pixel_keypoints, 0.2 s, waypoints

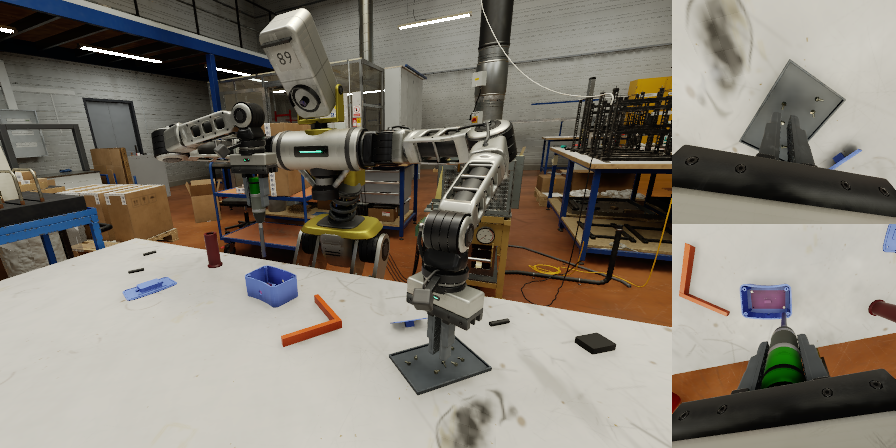R -201 -59 808, 4 96 27, -90 -8 42, 35. L 176 211 532, 3 96 28, -63 -19 76, 10. Base. Camera 406, -5 -96 -28

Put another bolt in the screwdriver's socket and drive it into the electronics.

R416394500428465503414464498 L608598502596686502612699502 B499500500
